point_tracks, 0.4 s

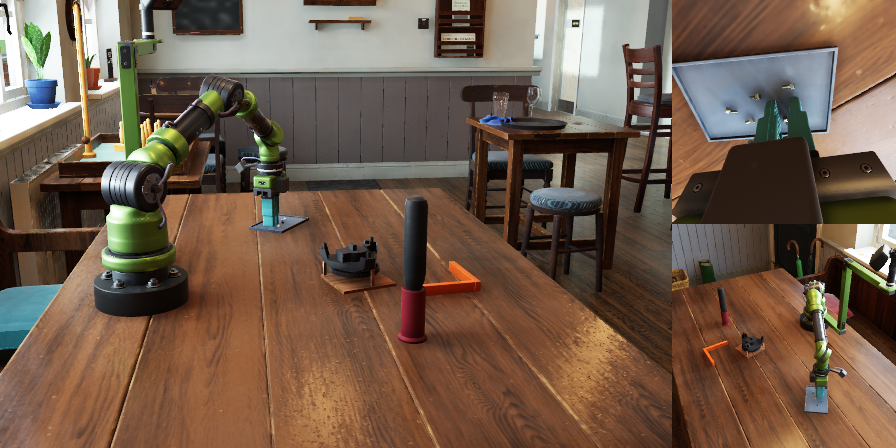R -166 -9 1866, 0 97 26, -34 24 -91, 13. Camera 489, 0 -97 -26
0: (268.9, 173.5, 1.835)
1: (272.7, 218.1, 1.881)
2: (267.4, 221.1, 1.851)

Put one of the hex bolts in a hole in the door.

0: (269.0, 173.6, 1.835)
1: (272.1, 218.6, 1.877)
2: (268.1, 220.9, 1.855)
